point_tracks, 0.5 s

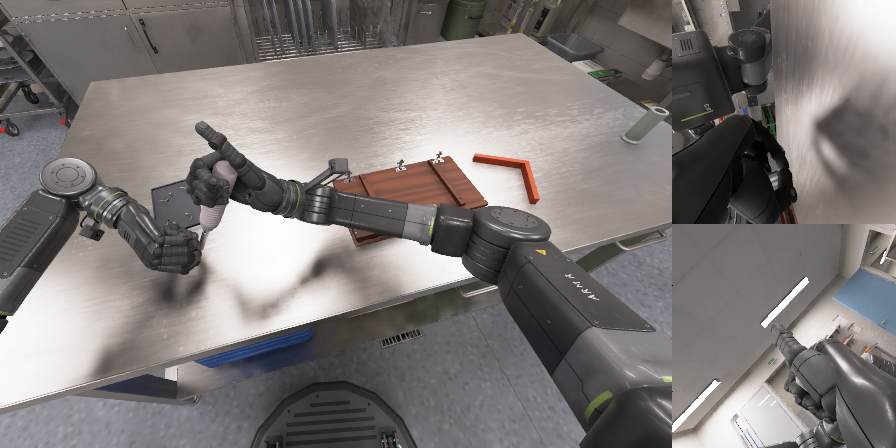R -177 -36 331, -42 44 -79, -66 -75 -6, 0, tips 67 94 80, 22 39 73, 5 35 69, -11 31 65, -28 41 73. L -252 52 525, 77 13 63, -32 -77 55, 0, tips 18 -39 106, 20 -51 108, 7 -43 67, -10 -42 60, -21 -41 55. Base. Camera 490, 1 -58 -81
0: (253.8, 165.8, 0.426)
1: (194.1, 199.6, 0.332)
2: (182.6, 187.1, 0.331)
3: (0.067, 0.094, 0.080)
4: (0.022, 0.039, 0.073)
5: (0.005, 0.035, 0.069)
6: (-0.011, 0.031, 0.065)
7: (-0.028, 0.041, 0.073)
10: (124.7, 245.1, 0.450)
11: (202.9, 245.7, 0.530)
12: (203.5, 254.4, 0.519)
13: (0.018, -0.039, 0.106)
14: (0.020, -0.051, 0.108)
15: (0.007, -0.043, 0.067)
16: (-0.010, -0.042, 0.060)
17: (-0.021, -0.041, 0.055)
base: (0.000, 0.000, 0.000)

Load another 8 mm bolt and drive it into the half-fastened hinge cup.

0: (252.7, 164.9, 0.427)
1: (193.0, 198.7, 0.333)
2: (181.4, 186.2, 0.332)
3: (0.064, 0.096, 0.080)
4: (0.022, 0.040, 0.068)
5: (0.005, 0.038, 0.063)
6: (-0.012, 0.034, 0.060)
7: (-0.028, 0.042, 0.070)
10: (124.7, 245.1, 0.449)
11: (202.9, 245.7, 0.530)
12: (203.4, 254.3, 0.519)
13: (0.019, -0.041, 0.105)
14: (0.020, -0.049, 0.107)
